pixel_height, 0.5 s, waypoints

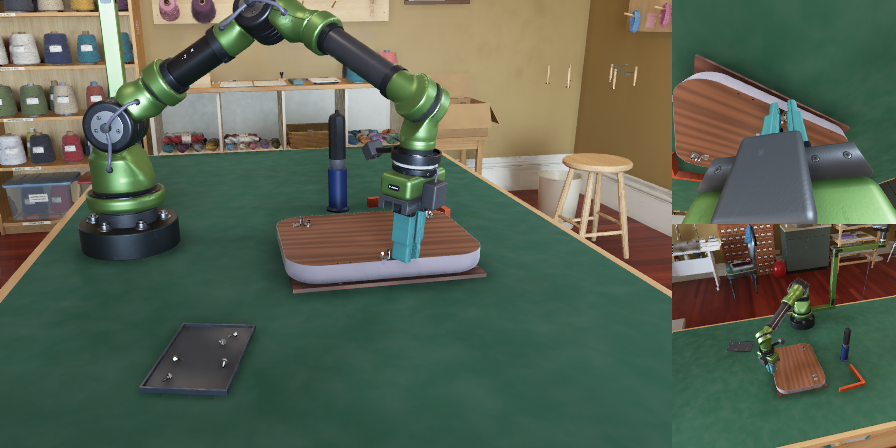R 99 320 836, -7 100 6, -64 0 -77, 12. Camera 375, 0 32 95, 100 1 0

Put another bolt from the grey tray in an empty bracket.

R404241069500500500496
